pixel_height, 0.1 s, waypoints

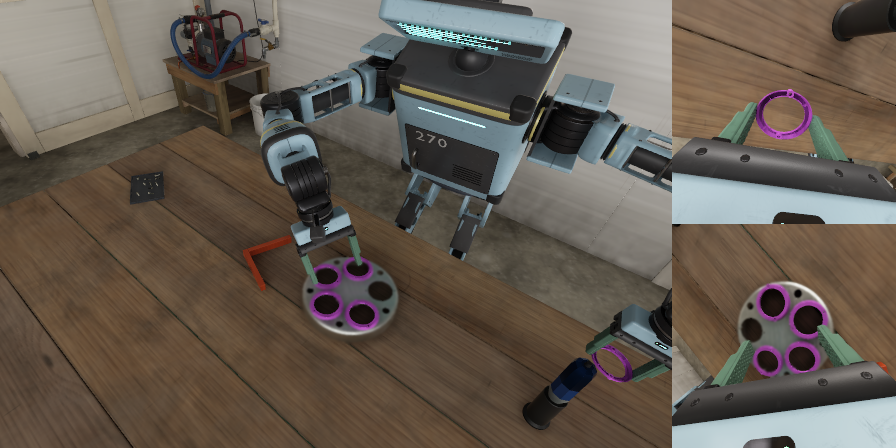R 23 584 516, 32 92 -23, -91 22 -35, 90. L 548 628 343, -14 99 9, -83 -16 53, 73. Base. Camera 713, 3 67 75, 100 -4 0

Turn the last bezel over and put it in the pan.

R337258147496512481500 L600350097503511510492 B500500500
